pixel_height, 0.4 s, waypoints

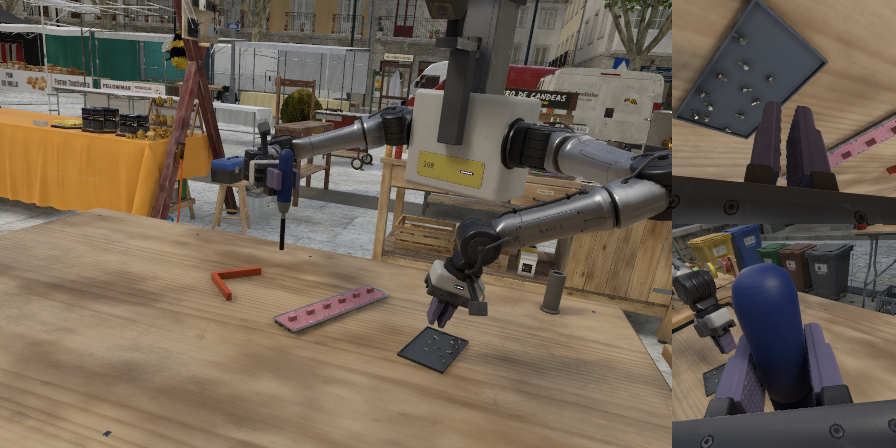R -89 202 994, 49 -2 -87, -87 0 -49, 32. L 232 413 832, -26 96 12, -96 -27 3, 9. Base. Camera 501, 2 28 96, 100 -9 0

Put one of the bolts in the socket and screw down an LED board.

R285179300500500500469 L425327052529452475501 B500500500
